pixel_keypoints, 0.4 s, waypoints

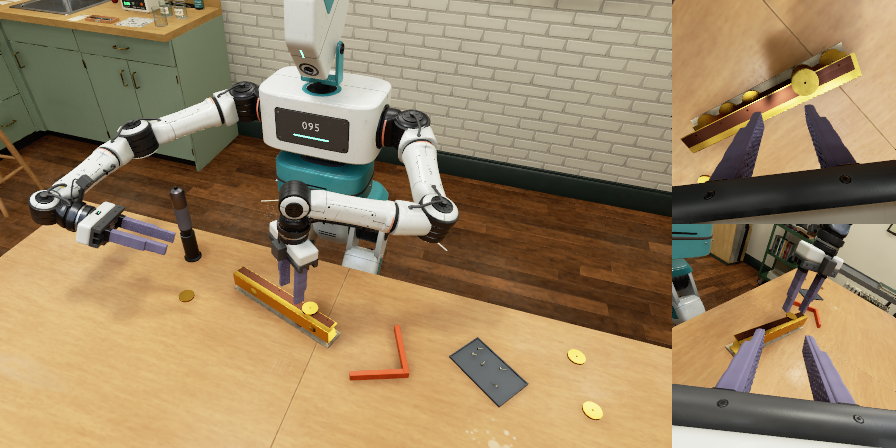R -389 42 1014, 94 30 17, 3 42 -91, 50. L -104 152 1036, -9 77 63, 57 56 -60, 54. Base. Camera 895, 2 -77 -64

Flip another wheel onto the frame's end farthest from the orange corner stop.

R272500503330514503321534503 L407521536401594525394560527 B500500500
